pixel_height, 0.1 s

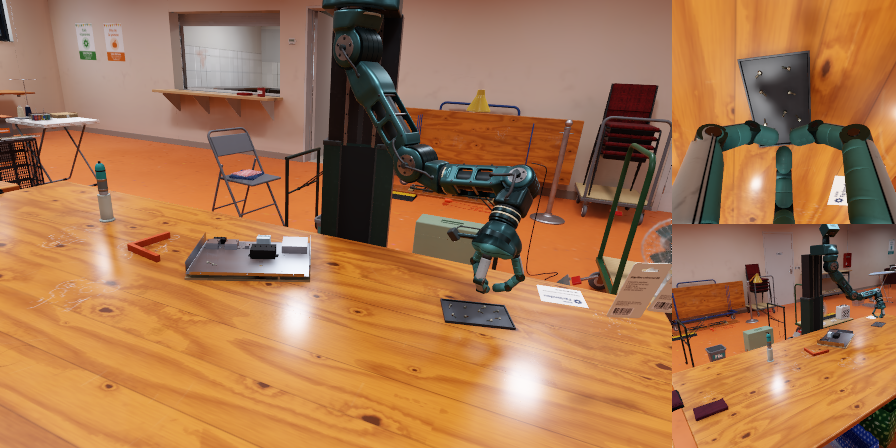R 356 432 820, 0 100 0, 69 0 72, 15, tips 0 -16 137, 14 8 137, -14 8 137. Base. Camera 494, 2 34 94, 100 -5 0

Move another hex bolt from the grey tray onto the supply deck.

R487290061500500500499t500499501i500500500m500500500 B500500500
